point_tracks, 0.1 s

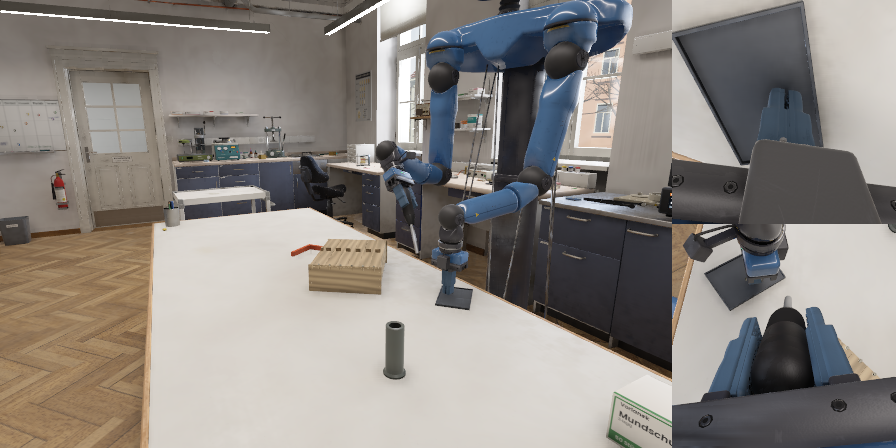R 233 -64 1268, 26 85 -47, -73 -15 -67, 36. L 340 197 1194, 2 97 24, -71 -15 69, 2. Base. Camera 501, -2 -97 -23
0: (395.2, 173.7, 1.324)
1: (412.7, 204.7, 1.287)
2: (402.0, 201.5, 1.249)
10: (449.0, 250.3, 1.166)
11: (444.0, 287.2, 1.202)
12: (450.4, 289.1, 1.187)
base: (0.000, 0.000, 0.000)

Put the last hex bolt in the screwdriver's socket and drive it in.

0: (395.0, 173.6, 1.326)
1: (411.8, 204.2, 1.285)
2: (402.7, 201.5, 1.253)
10: (446.8, 244.5, 1.153)
11: (441.4, 280.4, 1.198)
12: (447.7, 282.1, 1.186)
